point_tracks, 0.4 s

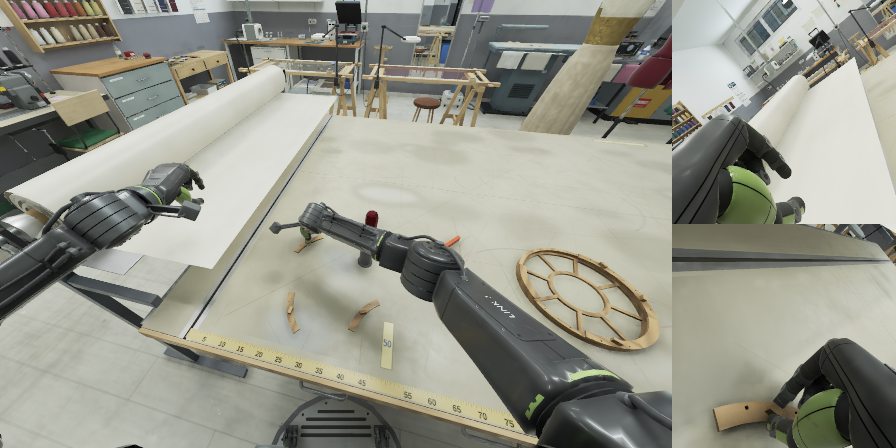R -96 53 773, 0 70 71, -26 -69 68, 0, tips 15 36 124, 16 56 125, 7 43 73, -10 40 64, -21 39 58. L -326 -74 535, -3 17 98, 3 99 -17, 10, tips 15 -29 124, 15 -64 125, 7 -44 74, -10 -40 66, -22 -39 59. Base. Head 0 45. Camera 1365, 0 -70 -71
0: (303.8, 213.0, 0.687)
1: (307.6, 240.6, 0.766)
2: (306.5, 236.4, 0.780)
3: (0.015, 0.036, 0.124)
4: (0.016, 0.056, 0.125)
5: (0.007, 0.043, 0.073)
6: (-0.010, 0.040, 0.064)
7: (-0.021, 0.039, 0.058)
10: (161.8, 172.2, 0.417)
11: (198.1, 198.1, 0.532)
12: (199.0, 185.9, 0.537)
13: (0.015, -0.029, 0.124)
14: (0.015, -0.064, 0.125)
15: (0.007, -0.044, 0.074)
16: (-0.010, -0.040, 0.066)
17: (-0.022, -0.039, 0.059)
base: (0.000, 0.000, 0.000)
head: (0.001, 0.787)

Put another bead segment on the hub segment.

0: (303.3, 210.1, 0.680)
1: (307.2, 238.3, 0.759)
2: (306.2, 234.0, 0.772)
3: (0.015, 0.041, 0.123)
4: (0.017, 0.050, 0.124)
5: (0.007, 0.044, 0.068)
6: (-0.010, 0.041, 0.060)
7: (-0.020, 0.040, 0.055)
10: (162.0, 172.1, 0.417)
11: (198.2, 198.1, 0.532)
12: (199.1, 185.8, 0.538)
14: (0.015, -0.065, 0.125)
16: (-0.010, -0.040, 0.065)
